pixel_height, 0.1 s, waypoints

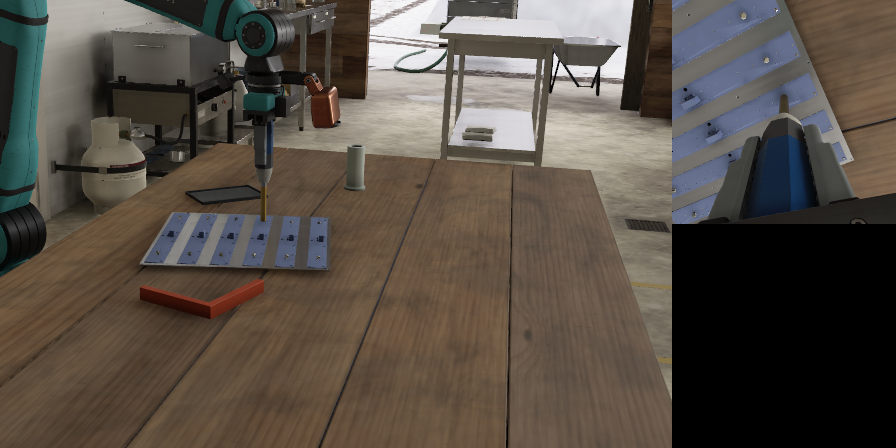R -122 365 1653, 0 100 1, 23 -1 97, 31. Base. Camera 502, 1 29 96, 100 -3 0

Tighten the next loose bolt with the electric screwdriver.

R263157132500500500469 B500500500
